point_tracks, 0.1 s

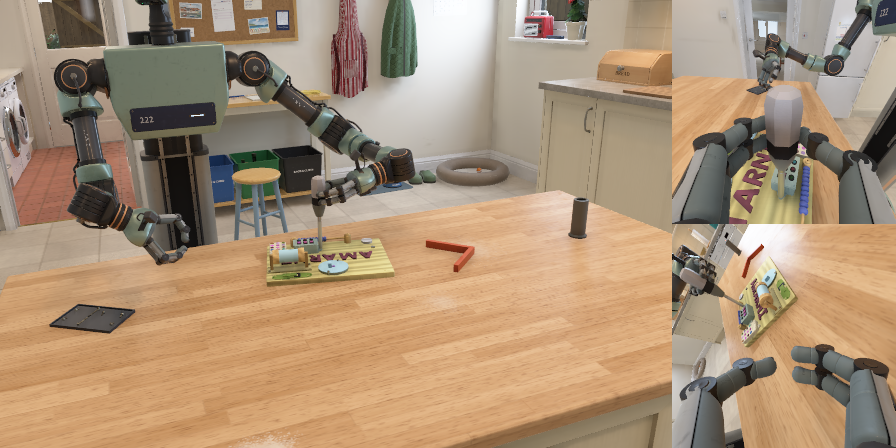R -349 52 1395, 80 41 44, -17 85 -49, 14, tips 0 -16 130, 12 15 131, -12 15 130. L -40 -75 1537, -91 35 -21, -33 -31 89, 27, tips 0 21 144, 12 -23 146, -12 -22 146. Base. Camera 617, -4 -94 -34
0: (137.4, 224.1, 1.342)
1: (187.8, 239.0, 1.404)
2: (183.6, 251.6, 1.387)
3: (0.000, -0.016, 0.130)
4: (0.012, 0.015, 0.131)
5: (-0.012, 0.015, 0.130)
10: (361.4, 178.4, 1.563)
11: (316.8, 191.7, 1.558)
12: (322.3, 196.5, 1.516)
13: (0.000, 0.021, 0.144)
14: (0.012, -0.023, 0.146)
15: (-0.012, -0.022, 0.146)
base: (0.000, 0.000, 0.000)

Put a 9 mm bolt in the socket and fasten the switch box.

0: (137.5, 224.2, 1.342)
1: (187.9, 239.0, 1.404)
2: (183.6, 251.7, 1.387)
10: (361.4, 179.9, 1.564)
11: (317.6, 193.9, 1.553)
12: (321.5, 197.3, 1.524)
13: (0.000, -0.009, 0.130)
14: (0.012, 0.003, 0.136)
15: (-0.012, 0.003, 0.135)
